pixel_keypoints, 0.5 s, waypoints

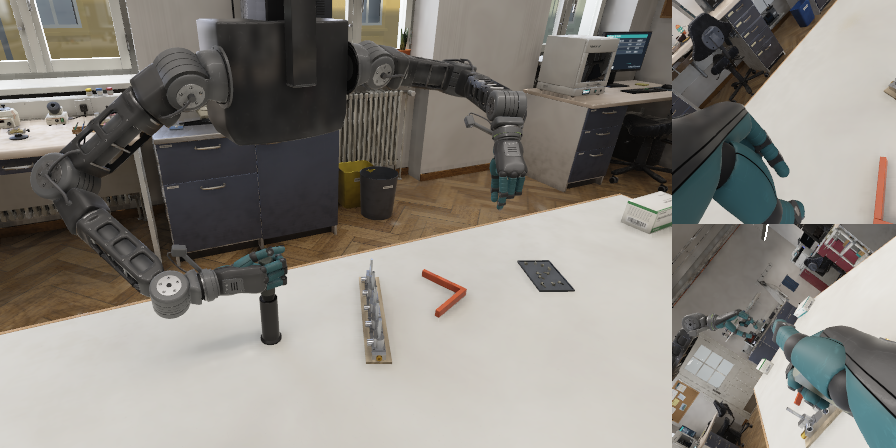R -139 63 934, 43 -43 80, 90 22 -37, 0, tips 60 97 79, 23 62 93, 5 55 89, -12 64 97. L 378 -55 1004, -1 89 47, 3 -46 88, 15, tips 15 -26 124, 15 -68 125, 6 -43 74, -10 -41 66. Base. Camera 685, 1 -89 -46

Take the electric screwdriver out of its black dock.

R405584502435539502442542502t494502499i500493492m500495493r500492493 L669390500657458503662469497t500501500i500500500m500500500r500500500 B500500500
